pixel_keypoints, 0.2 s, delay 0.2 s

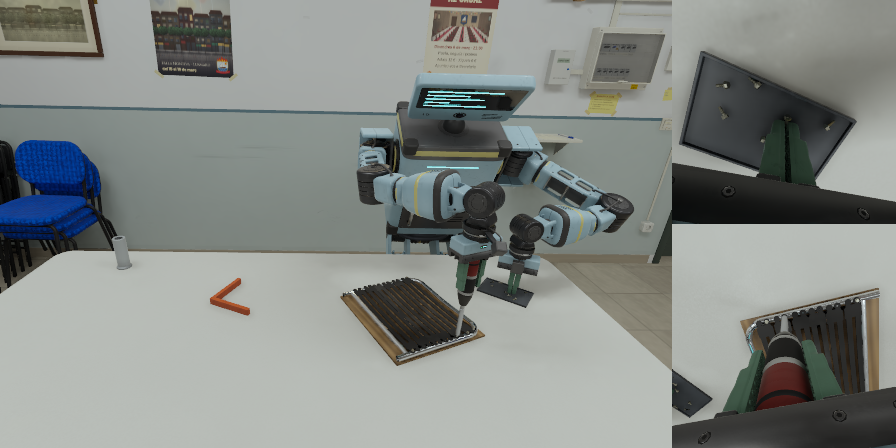R 313 139 913, -3 92 39, -91 14 -38, 37. L 551 204 1210, -2 92 39, 89 19 -41, 2. Base. Camera 654, 2 -92 -38

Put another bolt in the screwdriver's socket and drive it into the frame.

R639518501638584499623590503 L682545501679598499668594502 B500500500
